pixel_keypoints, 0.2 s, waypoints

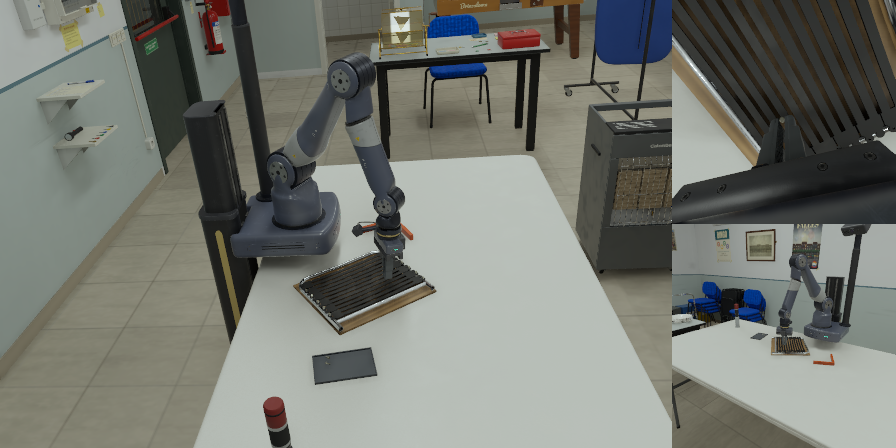R 144 138 1669, 2 89 46, -26 -44 86, 6. Base. Camera 986, -10 -87 -48

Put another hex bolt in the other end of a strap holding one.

R567493547557551540555547535 B500499500
